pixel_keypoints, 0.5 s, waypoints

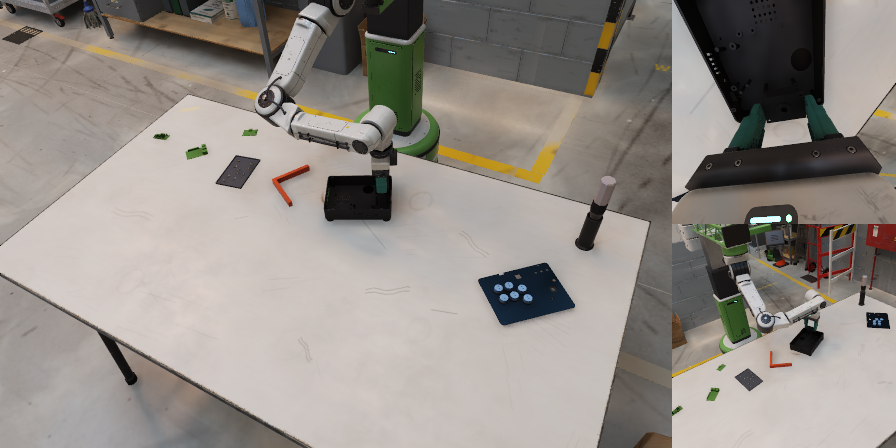R 136 -128 1547, 10 61 79, 7 -79 60, 57. Base. Camera 1897, -9 -68 -73

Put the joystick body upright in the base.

R543396502544451504545425500 B500500500
